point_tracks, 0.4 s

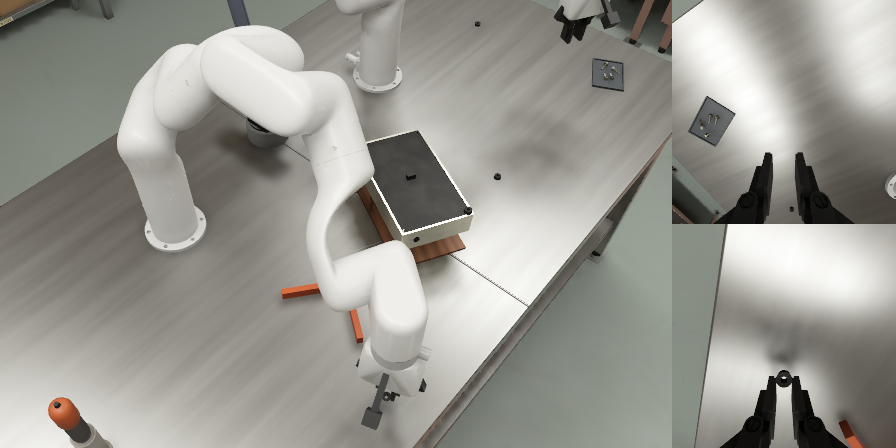R 90 273 1088, 1 59 81, -92 -31 23, 15. L 536 -438 1450, 0 62 78, -94 27 -22, 23. Camera 1065, 0 -62 -79
0: (393.0, 354.4, 0.991)
1: (398.3, 388.2, 1.084)
2: (378.6, 380.6, 1.092)
10: (589.5, -20.4, 1.356)
11: (564.8, 30.5, 1.446)
12: (581.0, 26.5, 1.455)

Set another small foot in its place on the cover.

0: (374.3, 392.6, 0.960)
1: (394.7, 392.7, 1.070)
2: (379.2, 384.9, 1.078)
10: (589.4, -20.4, 1.356)
11: (564.7, 30.4, 1.446)
12: (580.9, 26.5, 1.455)
